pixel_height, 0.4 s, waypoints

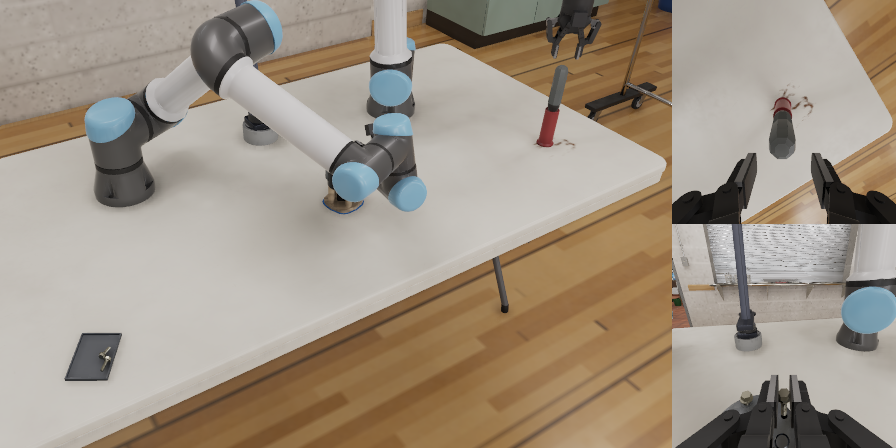R 59 830 1370, -35 17 92, 93 0 36, 10. L 616 703 1666, 0 100 -1, 100 0 -9, 50. Camera 985, 1 61 79, 100 -1 0

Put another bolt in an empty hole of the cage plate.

R355151146498500500490 L566049282500501500500
